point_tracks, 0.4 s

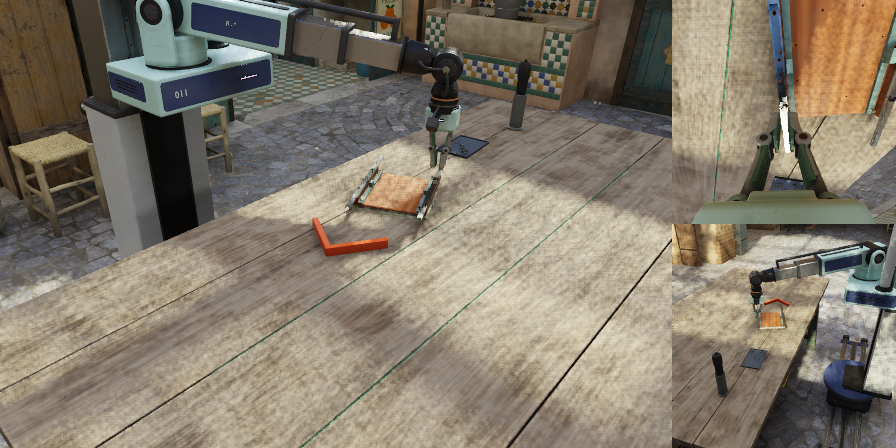R 247 -153 1332, 0 87 49, -93 -18 32, 9. Base. Camera 610, 0 -87 -50
0: (442.1, 111.5, 1.273)
1: (443.3, 160.6, 1.327)
2: (431.4, 158.9, 1.336)
base: (0.000, 0.000, 0.000)

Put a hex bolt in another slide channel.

0: (446.8, 102.7, 1.324)
1: (447.3, 152.4, 1.365)
2: (433.3, 148.4, 1.388)
